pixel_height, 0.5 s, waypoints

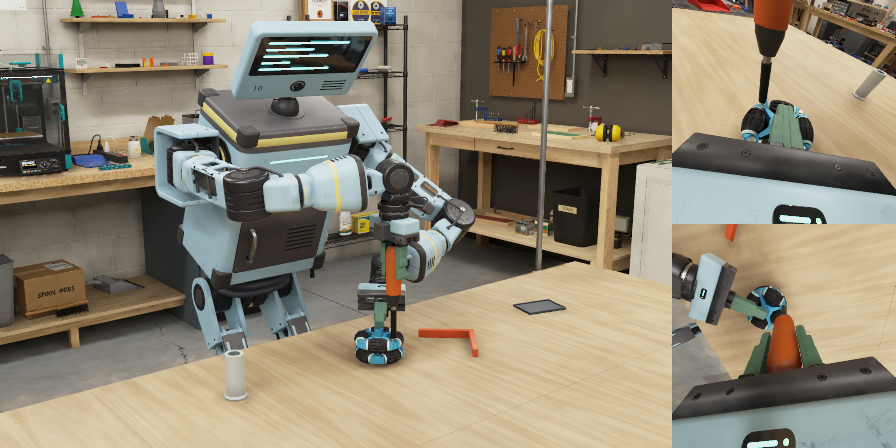R 119 493 1707, 0 100 0, 62 0 -78, 34. L 90 623 1752, -11 29 -95, -99 0 12, 0. Base. Camera 707, 0 22 98, 100 1 0

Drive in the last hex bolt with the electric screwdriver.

R393275204500500501466 L378324076503502500500 B500500500
